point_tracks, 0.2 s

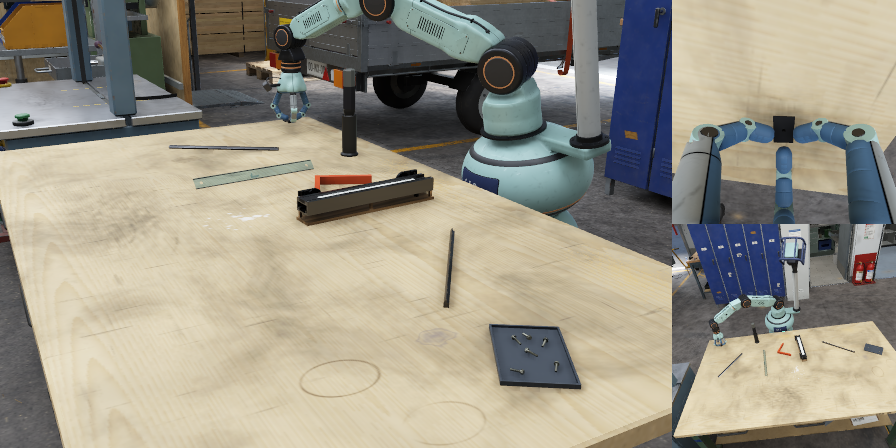R -134 -315 2215, 0 94 34, -16 -34 93, 21, tips 0 -20 133, 17 10 133, -13 7 131. Base. Camera 489, -1 -94 -34
0: (290.4, 80.4, 2.173)
1: (292.0, 121.3, 2.196)
2: (290.5, 118.5, 2.234)
3: (0.000, -0.020, 0.133)
4: (0.017, 0.010, 0.133)
5: (-0.013, 0.007, 0.131)
base: (0.000, 0.000, 0.000)

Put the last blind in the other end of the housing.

0: (289.9, 80.0, 2.171)
1: (291.2, 120.4, 2.201)
2: (290.3, 118.7, 2.225)
3: (0.000, -0.017, 0.132)
4: (0.014, 0.006, 0.130)
